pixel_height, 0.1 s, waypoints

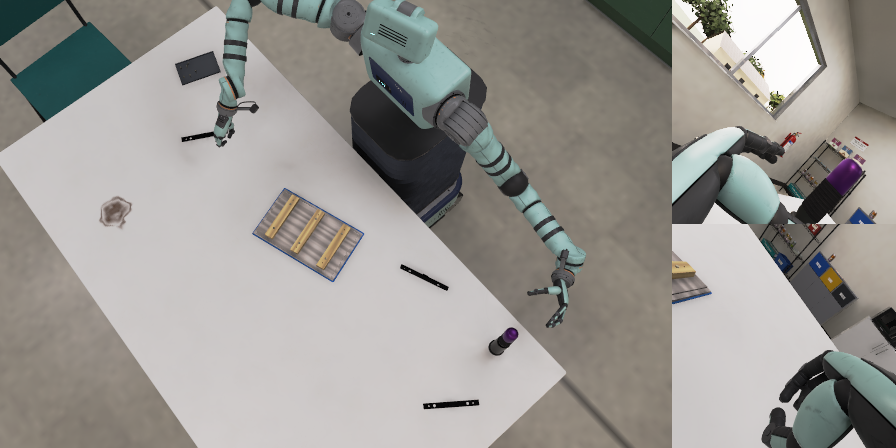R -436 1779 951, -1 100 1, -58 0 -82, 3, tips 15 28 90, 15 51 92, 6 37 62. L 500 1748 378, -91 -11 -41, -42 12 90, 81, tips 13 10 103, 18 -89 104, 4 -90 105. Base. Camera 1909, -4 94 34, 100 5 0

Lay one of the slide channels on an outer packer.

R225138126500500500499t500501500i500500500m500500500 L538304169501500499500t499501501i499499500m500500500 B499411501
